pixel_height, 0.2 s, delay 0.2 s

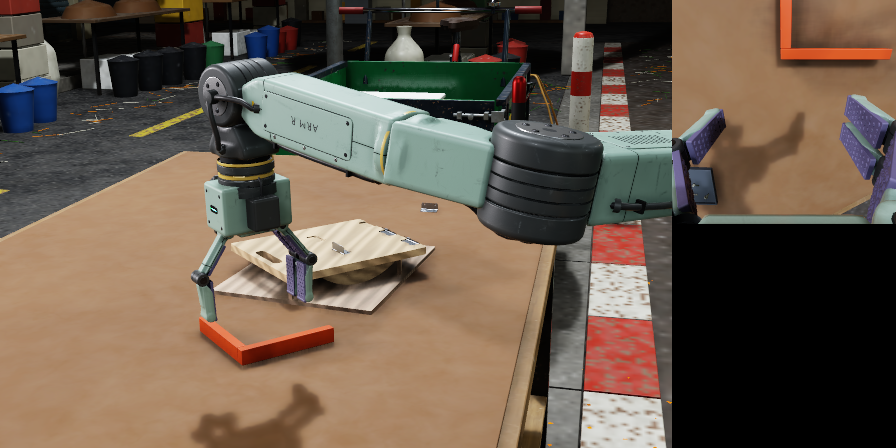R -101 387 1008, 2 100 1, 86 -2 52, 105. Base. Camera 483, -1 28 96, 100 2 0

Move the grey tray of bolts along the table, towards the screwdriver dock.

R223333096499499501500
